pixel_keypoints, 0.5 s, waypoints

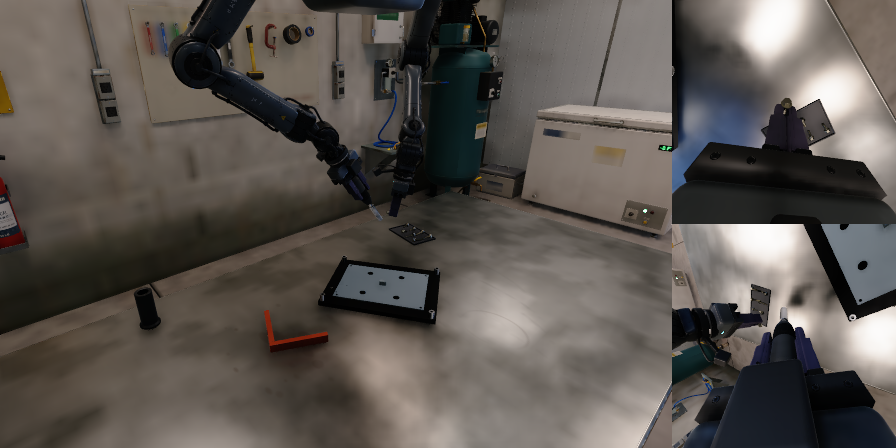R 74 -97 1164, 51 65 56, -51 75 -41, 32. L 196 -41 1340, -17 89 43, 20 -40 90, 5. Base. Camera 608, -1 -92 -40

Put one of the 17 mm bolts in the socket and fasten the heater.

R504405500527442498521457501 L572438477552486454555488461
